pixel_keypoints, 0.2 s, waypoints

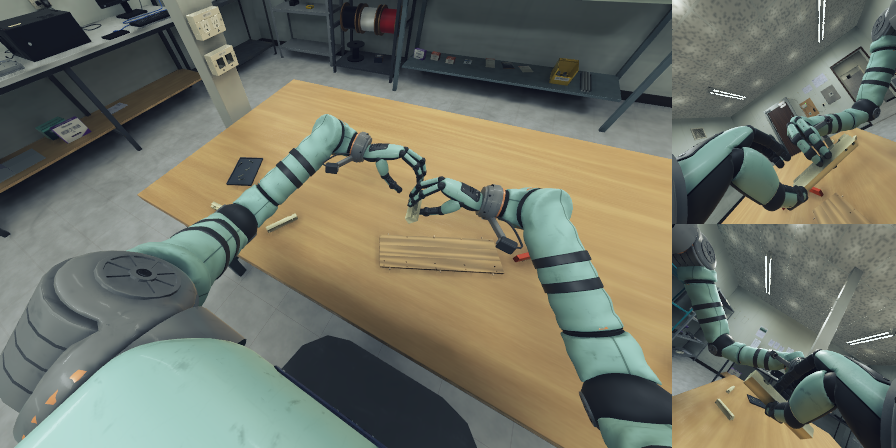R 164 -38 481, -71 29 65, -59 -74 -31, 10, tips 13 25 104, 17 47 106, 3 48 105. L 156 -88 503, 59 76 28, -71 32 63, 35, tips 13 -15 105, 17 -63 105, 3 -63 105. Base. Head 30 48. Camera 588, -7 -57 -82

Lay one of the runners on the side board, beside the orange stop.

R643436497580476495576465502t501511497i499492498m500497499 L537357493558438489578423497t500500500i500500500m500500500 B500501500 E500500
